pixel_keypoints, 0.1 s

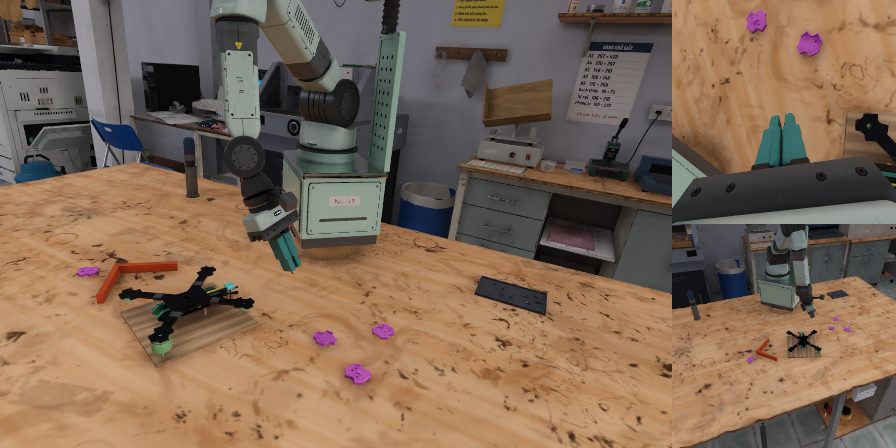R -90 77 773, 34 89 29, -58 45 -68, 6. Camera 1220, 7 -93 -37

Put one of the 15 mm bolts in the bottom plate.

R406471488429554483422561490
